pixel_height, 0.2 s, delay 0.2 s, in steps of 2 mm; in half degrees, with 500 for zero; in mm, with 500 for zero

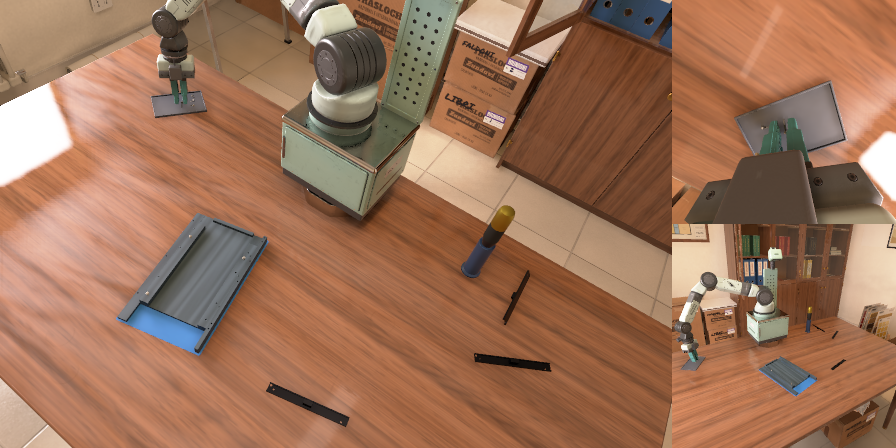R -344 914 1152, 3 99 -17, -99 0 -16, 12. Camera 1703, 10 78 62, 99 -12 0

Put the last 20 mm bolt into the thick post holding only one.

R179087411467500495508
